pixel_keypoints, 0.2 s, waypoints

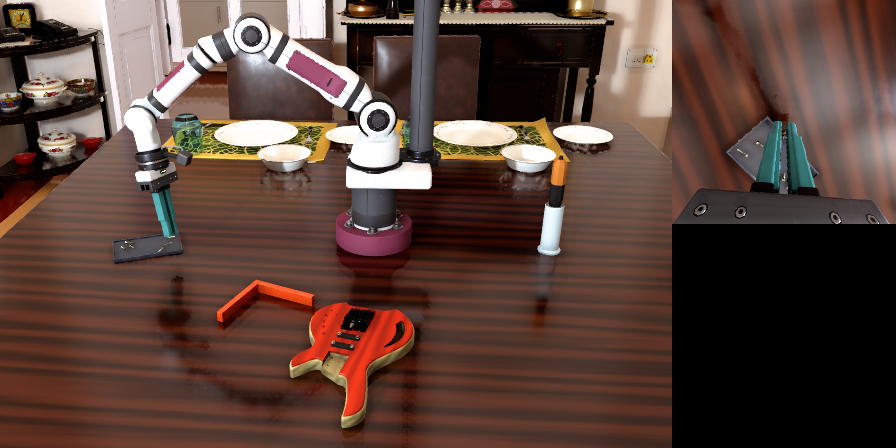R -353 12 1497, 17 94 29, -47 33 -82, 6. Camera 1467, -1 -91 -42

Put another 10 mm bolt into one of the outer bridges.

R333434485356514475349518479
